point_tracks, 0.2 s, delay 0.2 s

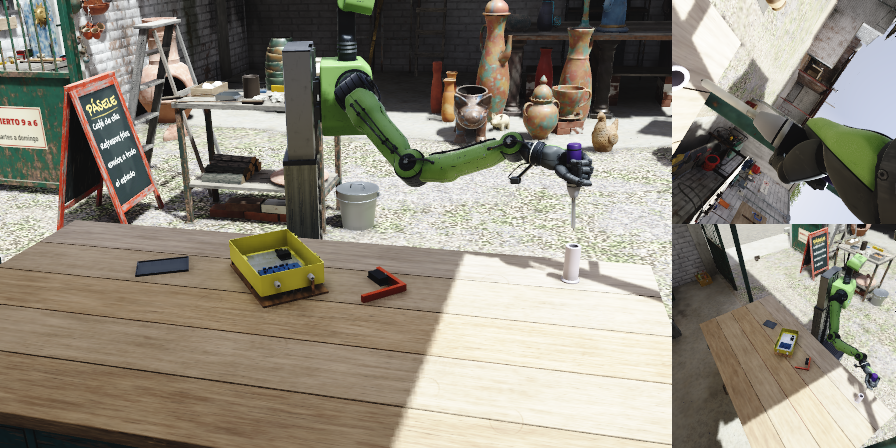R 623 -113 1702, 26 43 -87, 96 -5 26, 0, tips 36 64 102, 20 35 73, 5 35 72, -9 31 68. Base. Camera 1590, -3 -93 -37
0: (561.0, 160.2, 1.806)
1: (583.7, 177.2, 1.699)
2: (590.7, 176.9, 1.704)
3: (0.036, 0.064, 0.102)
4: (0.020, 0.035, 0.073)
5: (0.005, 0.035, 0.072)
6: (-0.009, 0.031, 0.068)
base: (0.000, 0.000, 0.000)

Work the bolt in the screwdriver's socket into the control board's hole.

0: (560.9, 159.8, 1.807)
1: (583.7, 177.2, 1.701)
2: (590.7, 176.9, 1.706)
3: (0.034, 0.075, 0.097)
4: (0.021, 0.045, 0.051)
5: (0.006, 0.043, 0.050)
6: (-0.009, 0.042, 0.046)
